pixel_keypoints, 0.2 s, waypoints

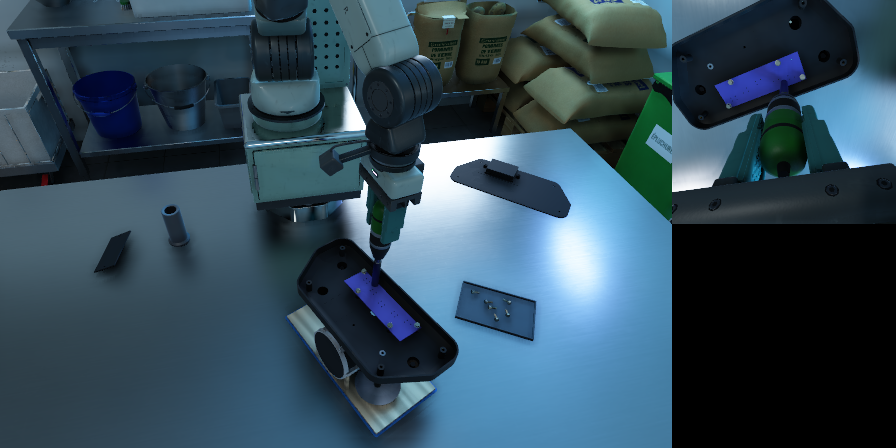R 72 2 708, -3 73 69, -42 -63 65, 36. Camera 1517, 2 -72 -69

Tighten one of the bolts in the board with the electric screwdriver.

R555406502552516507538488498
